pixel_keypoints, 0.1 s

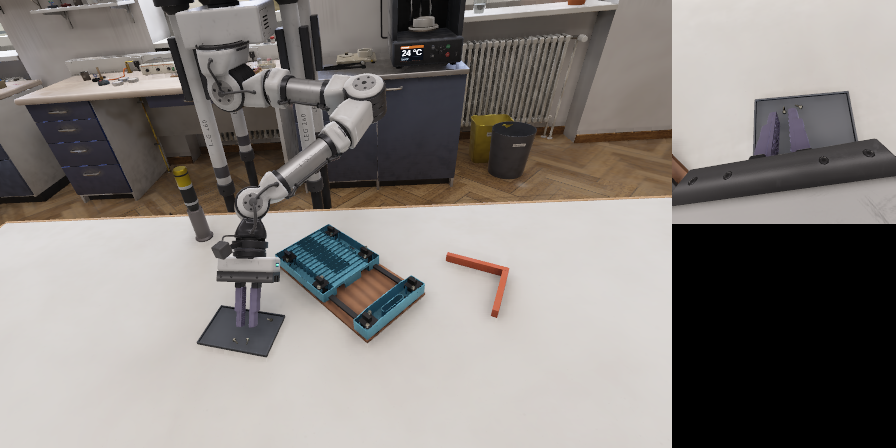R -170 184 686, -2 100 -10, -99 0 14, 14. Base. Camera 573, -8 -81 -58

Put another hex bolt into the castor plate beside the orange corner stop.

R412560490418656490401654490
